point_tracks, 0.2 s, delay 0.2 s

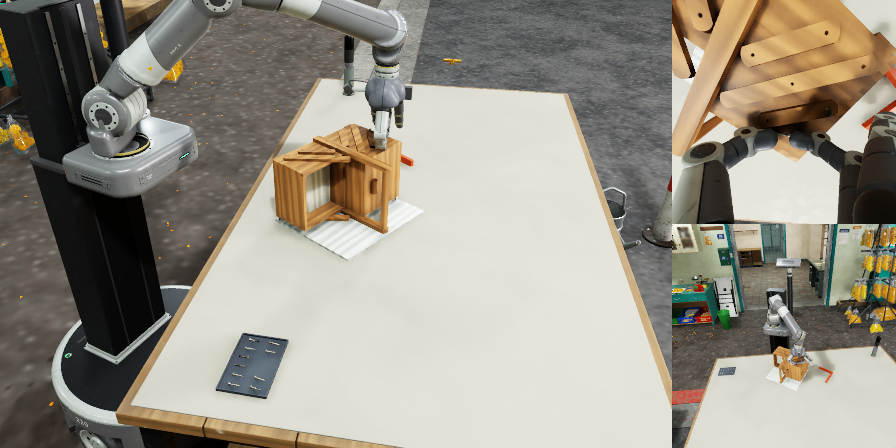R 120 -207 1540, -1 85 52, 19 -51 84, 13, tips 0 -20 158, 30 119 162, 0 17 159, -30 119 162. Base. Camera 855, 0 -84 -55
0: (384.2, 96.5, 1.478)
1: (381.1, 144.4, 1.526)
2: (382.8, 139.2, 1.554)
3: (0.000, -0.020, 0.158)
4: (0.030, 0.119, 0.162)
5: (0.000, 0.017, 0.159)
6: (-0.030, 0.119, 0.162)
base: (0.000, 0.000, 0.000)

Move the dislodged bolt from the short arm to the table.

0: (384.3, 95.3, 1.476)
1: (381.3, 143.2, 1.526)
2: (382.8, 138.4, 1.552)
3: (0.000, -0.020, 0.157)
4: (0.030, 0.120, 0.161)
5: (0.000, 0.015, 0.159)
6: (-0.030, 0.120, 0.161)
